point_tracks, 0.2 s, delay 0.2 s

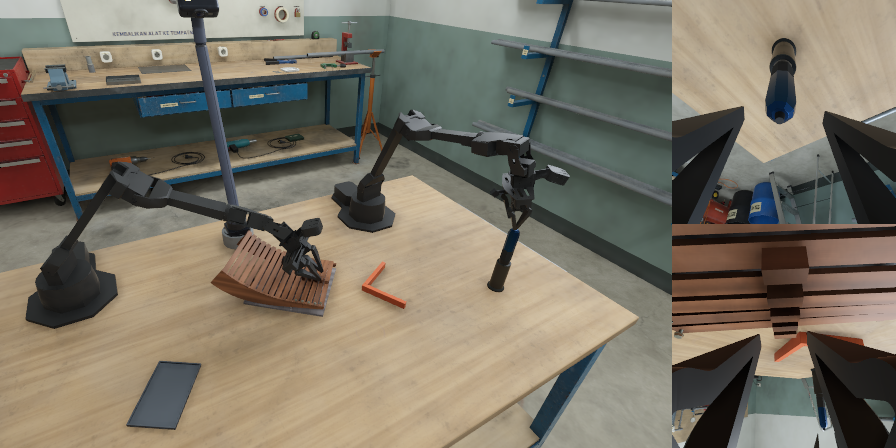R -46 134 1050, 66 67 32, 14 -54 83, 33. L 469 -11 1006, 18 85 50, 16 -53 83, 56. Camera 751, 4 -84 -54
0: (287.7, 243.1, 1.011)
1: (316.7, 278.1, 1.028)
2: (320.1, 265.8, 1.072)
10: (515.7, 177.7, 0.946)
11: (509.8, 211.7, 1.038)
12: (516.5, 226.6, 0.974)

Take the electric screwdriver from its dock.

0: (287.6, 243.5, 1.012)
1: (316.6, 278.1, 1.030)
2: (319.9, 266.4, 1.071)
